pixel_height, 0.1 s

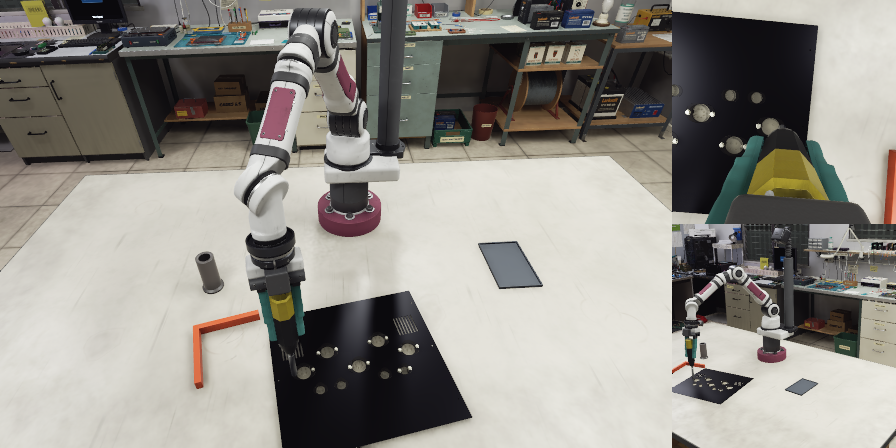R -98 533 407, 4 98 -18, -97 0 -22, 33. Camera 675, -2 62 78, 100 3 0

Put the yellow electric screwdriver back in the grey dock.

R285327144500500499467
